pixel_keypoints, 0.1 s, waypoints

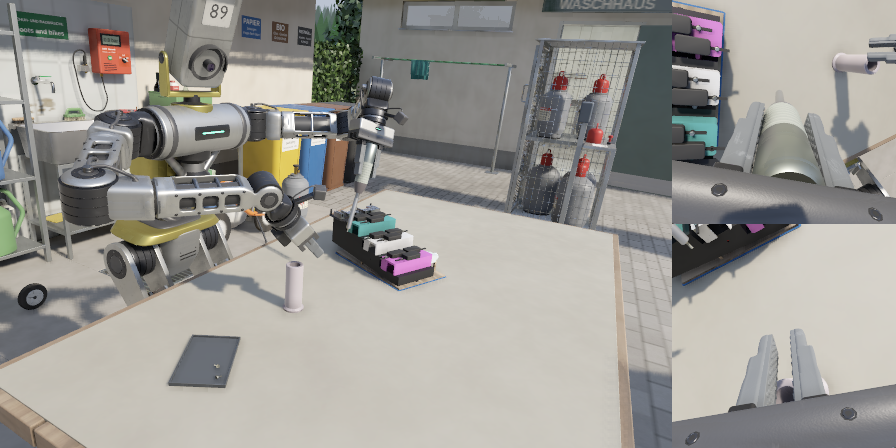R -46 55 1009, 43 56 71, 50 50 -70, 13. L 73 -131 1146, -16 99 -3, -81 -15 -57, 34. Base. Camera 526, 7 -94 -32

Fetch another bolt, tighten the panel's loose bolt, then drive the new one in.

R434484442456538441459553438 L525336540516404556529405549 B500500500
